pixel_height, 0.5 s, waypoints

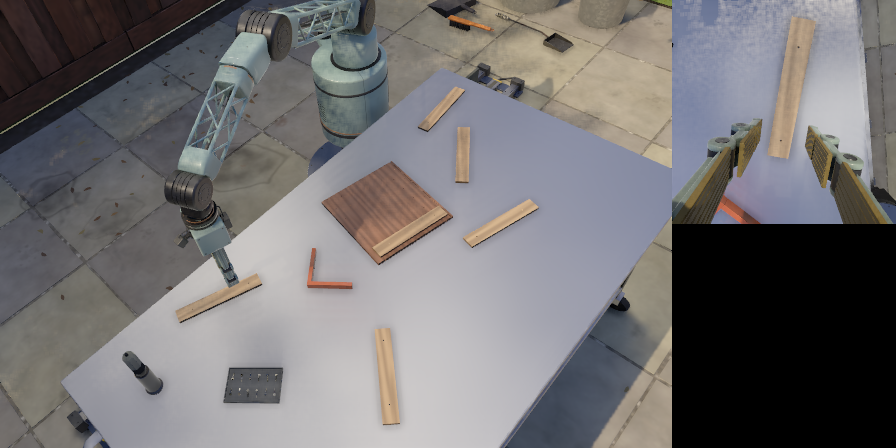R -445 1292 893, 1 100 0, -48 0 87, 64. Base. Camera 1404, -8 78 62, 99 10 0

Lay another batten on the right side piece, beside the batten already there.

R219272111499505501500 B500500500
